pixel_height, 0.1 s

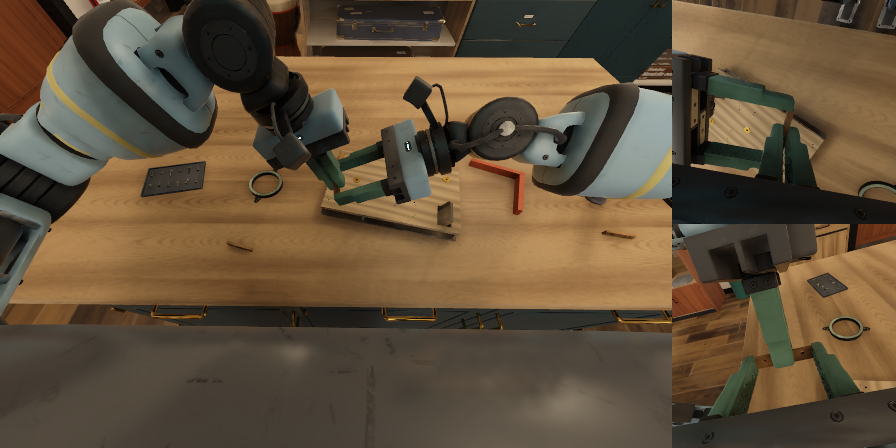R 11 286 251, -90 44 0, 0 0 100, 58. L -2 283 251, 42 91 -1, -91 42 0, 5. Base. Camera 476, 0 86 51, 100 0 0

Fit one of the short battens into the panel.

R342180190500500500490 L334179193500500500519
